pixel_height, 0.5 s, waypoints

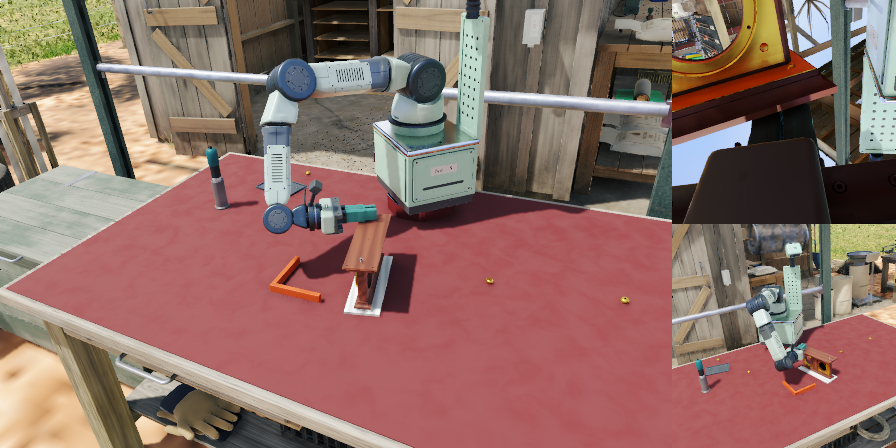R 42 614 1108, 100 4 9, -9 1 100, 6. Camera 760, -3 50 87, 100 7 0

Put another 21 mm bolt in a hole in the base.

R370211146500500500515
